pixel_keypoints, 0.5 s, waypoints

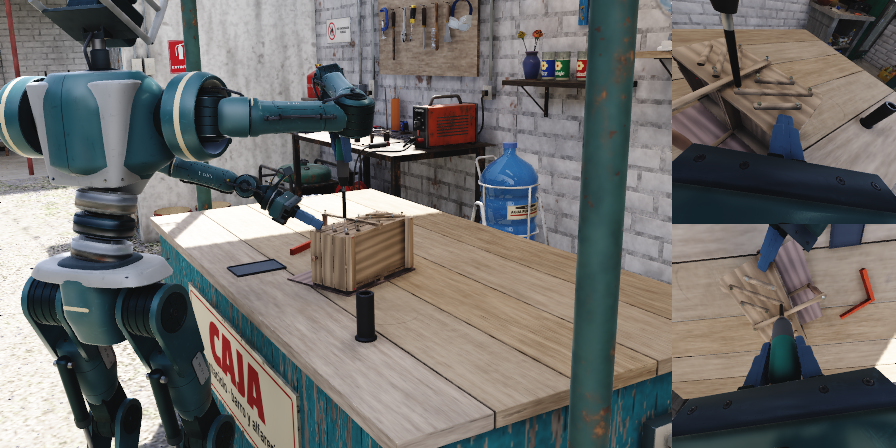R 19 -176 1822, 17 93 32, -56 -18 81, 32. L -47 0 1799, 88 47 -8, -22 25 -94, 0. Base. Camera 599, -3 -97 -24

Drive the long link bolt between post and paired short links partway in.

R497332500507400508503399493 L441466500480500500482497500 B500500500
